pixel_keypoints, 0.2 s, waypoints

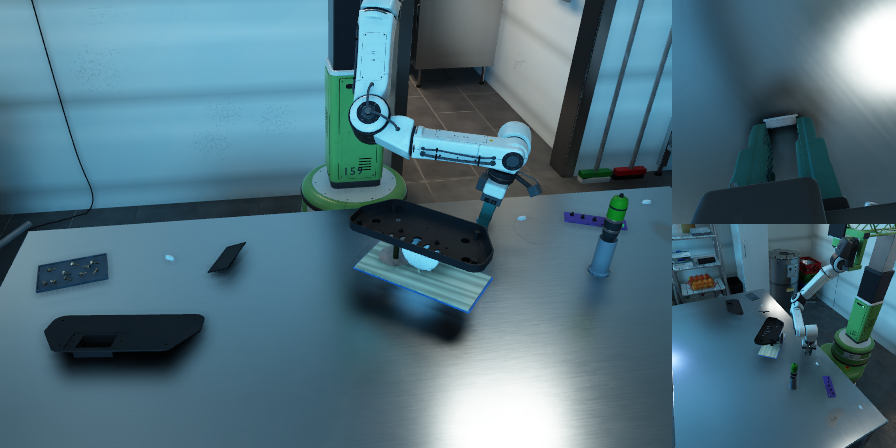R 375 -14 1529, -15 79 60, 42 -49 76, 21. Base. Camera 844, 0 -84 -55

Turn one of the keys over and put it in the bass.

R666434498646495502649485498 B500500500
